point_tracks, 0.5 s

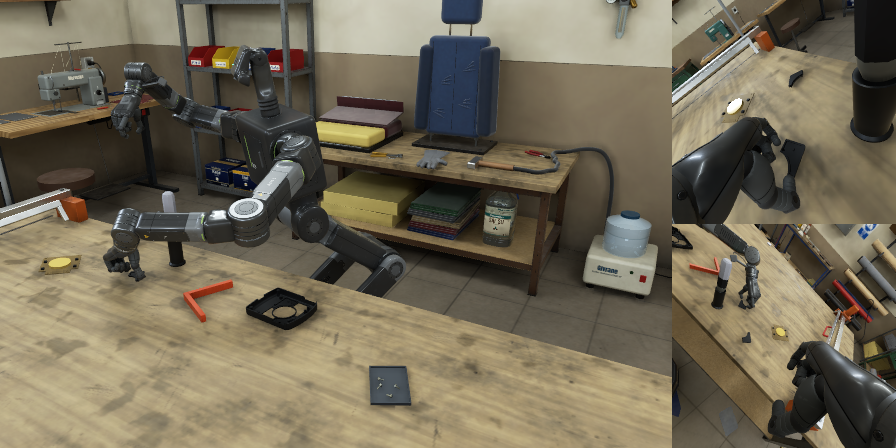R -678 -290 1864, 2 92 39, -28 38 -88, 31, tips 16 15 108, 16 79 108, 6 44 74, -10 40 66, -21 39 59. L -564 144 1554, 11 87 48, 75 25 -62, 31, tips 16 -15 107, 16 -79 108, 6 -43 74, -10 -40 66, -21 -39 60. Base. Camera 734, -2 -92 -39
0: (126.1, 100.0, 1.817)
1: (136.6, 134.3, 1.886)
2: (127.4, 138.1, 1.841)
3: (0.016, 0.015, 0.108)
4: (0.016, 0.079, 0.108)
5: (0.006, 0.044, 0.074)
6: (-0.010, 0.040, 0.066)
7: (-0.021, 0.039, 0.059)
10: (120.2, 237.8, 1.496)
11: (137.5, 277.6, 1.538)
12: (128.0, 272.0, 1.569)
13: (0.016, -0.015, 0.107)
14: (0.016, -0.079, 0.108)
15: (0.006, -0.043, 0.074)
16: (-0.010, -0.040, 0.066)
17: (-0.021, -0.039, 0.060)
base: (0.000, 0.000, 0.000)

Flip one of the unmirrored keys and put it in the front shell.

0: (126.2, 100.0, 1.817)
1: (136.7, 134.3, 1.887)
2: (127.4, 138.1, 1.841)
4: (0.015, 0.079, 0.108)
6: (-0.010, 0.040, 0.065)
10: (120.8, 239.2, 1.499)
11: (137.9, 278.9, 1.541)
12: (128.6, 273.5, 1.572)
13: (0.016, -0.017, 0.107)
14: (0.016, -0.076, 0.108)
15: (0.007, -0.044, 0.074)
16: (-0.010, -0.041, 0.066)
base: (0.000, 0.000, 0.001)
